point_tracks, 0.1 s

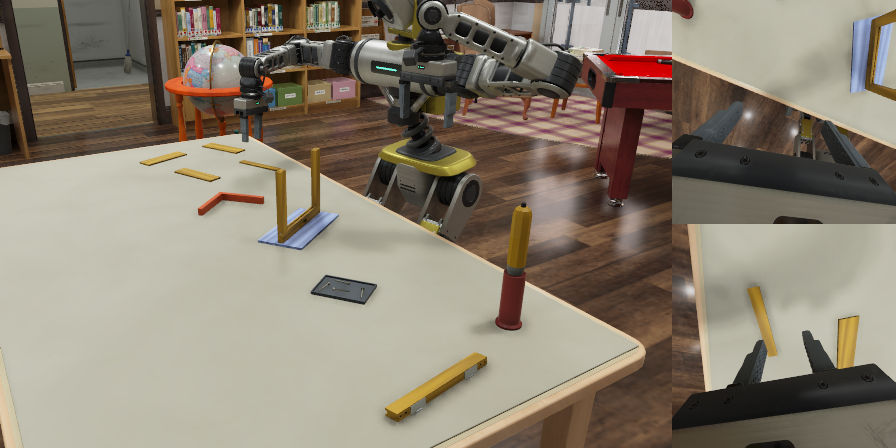R -262 -271 1941, -4 94 35, -53 28 -80, 50. L 192 -228 1333, 0 92 38, -67 -29 68, 110. Base. Camera 613, 0 -92 -39
0: (250.3, 96.6, 1.898)
1: (257.8, 133.7, 1.969)
2: (243.3, 137.5, 1.912)
10: (428.2, 58.4, 1.287)
11: (402.1, 111.1, 1.378)
12: (449.2, 121.4, 1.289)
base: (0.000, 0.000, 0.000)

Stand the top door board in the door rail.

0: (251.2, 102.1, 1.918)
1: (260.1, 137.9, 1.990)
2: (245.6, 142.6, 1.937)
10: (428.4, 58.5, 1.287)
11: (402.2, 111.2, 1.378)
12: (449.3, 121.5, 1.289)
